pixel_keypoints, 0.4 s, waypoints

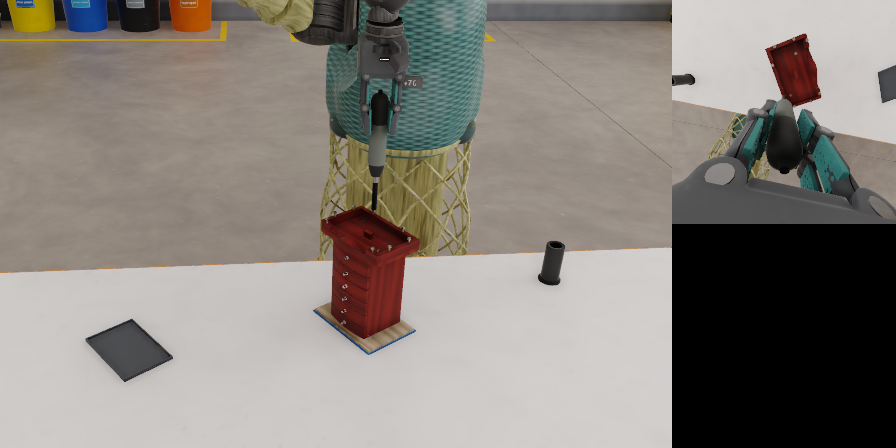R 76 -184 1285, -3 88 48, -100 0 -5, 30. Base. Camera 854, 3 -87 -49

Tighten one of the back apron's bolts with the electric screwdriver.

R547244499548344499537343500 B500500500
